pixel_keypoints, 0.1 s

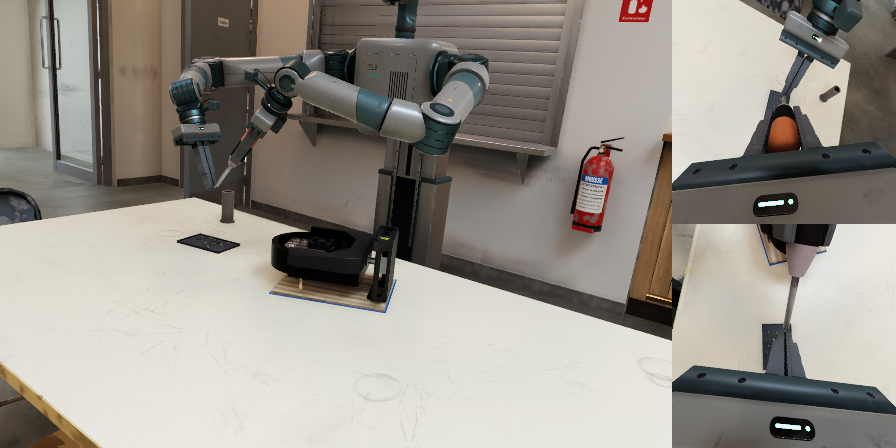R -337 -104 1457, 27 96 -1, -60 16 -78, 2. L -246 -177 1371, -57 59 57, 20 -57 80, 35. Base. Camera 475, 8 -96 -26

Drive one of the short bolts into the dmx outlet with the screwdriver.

R363377500377440498373442502 L426345501406388498399400503 B500500500
